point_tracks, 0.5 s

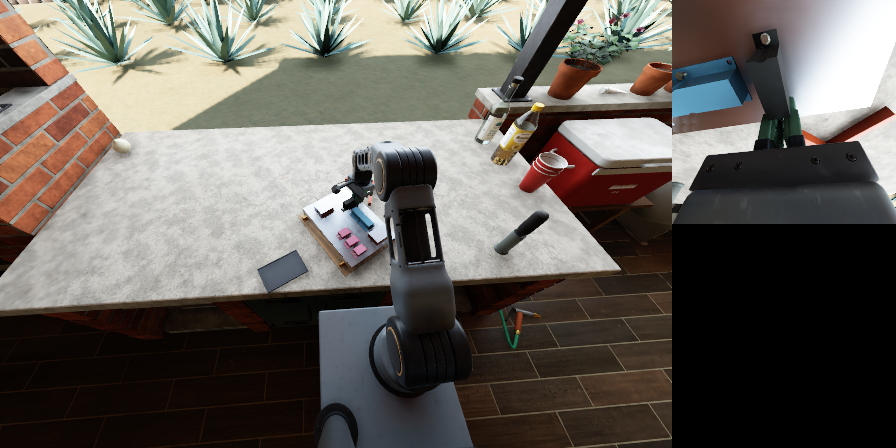R 87 -97 891, -3 60 80, -58 -66 47, 6. Base. Head -4 54. Camera 716, 0 -59 -81
0: (360.6, 175.5, 0.795)
1: (358.9, 200.7, 0.885)
2: (354.8, 196.7, 0.897)
base: (0.000, 0.000, 0.000)
head: (-0.069, 0.943)

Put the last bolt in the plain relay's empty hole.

0: (360.8, 175.7, 0.796)
1: (360.3, 202.2, 0.882)
2: (353.9, 195.9, 0.902)
head: (-0.071, 0.943)
